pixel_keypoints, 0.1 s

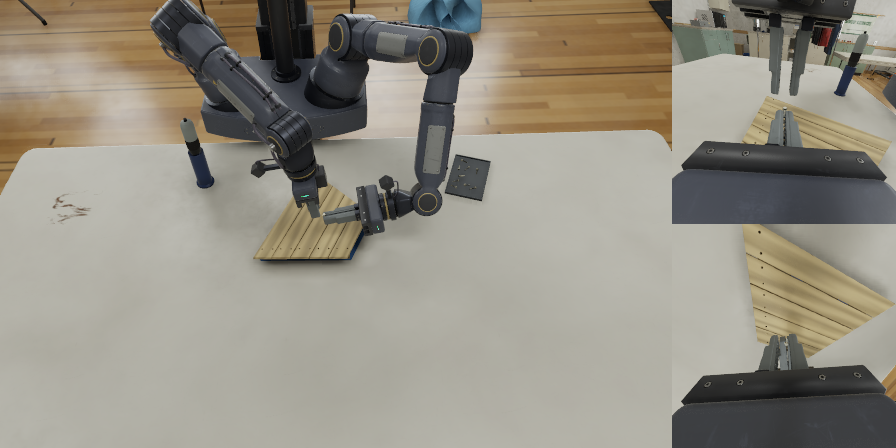R -48 -34 1167, 18 61 77, -10 -77 63, 14. L -16 -14 1200, -98 19 10, -9 -77 63, 2. Base. Camera 1011, -4 -63 -77

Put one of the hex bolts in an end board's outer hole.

R465421500 L536477501485489499484496503 B500500500
